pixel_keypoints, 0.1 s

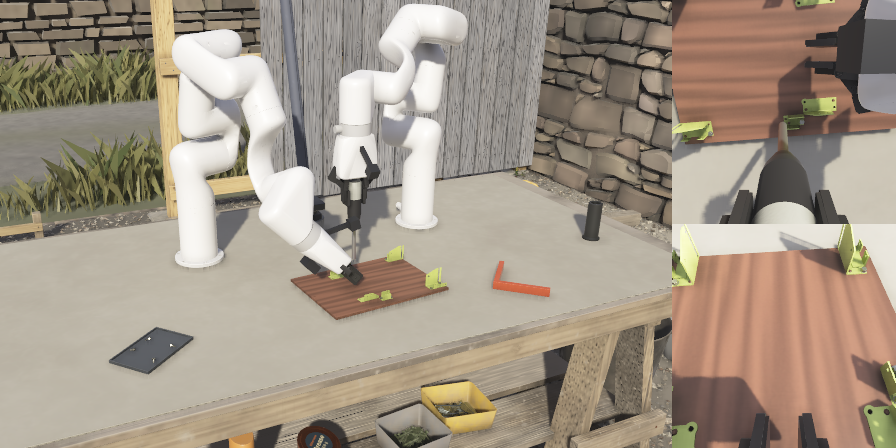R 33 115 1699, 64 55 54, 42 33 -84, 16. L 44 -72 1736, -1 93 36, -91 15 -40, 34. Camera 765, 1 -93 -36

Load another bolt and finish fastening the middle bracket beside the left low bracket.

R480533501 L517386502509459503524456500
